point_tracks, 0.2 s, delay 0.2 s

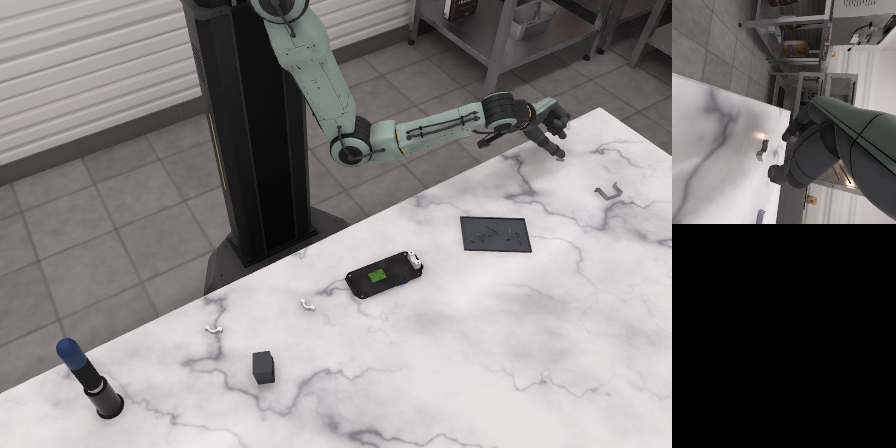R 559 -203 1418, 76 57 33, 29 -74 60, 30, tips 20 22 149, 20 90 150, 7 52 90, -13 49 80. Camera 996, 0 -65 -76
0: (528.0, 111.3, 1.378)
1: (558.5, 148.3, 1.403)
2: (559.6, 135.1, 1.433)
3: (0.020, 0.022, 0.149)
4: (0.020, 0.090, 0.150)
5: (0.007, 0.052, 0.090)
6: (-0.013, 0.049, 0.080)

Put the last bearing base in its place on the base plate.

0: (527.7, 112.0, 1.380)
1: (558.2, 148.9, 1.404)
2: (559.4, 135.7, 1.434)
6: (-0.013, 0.049, 0.079)
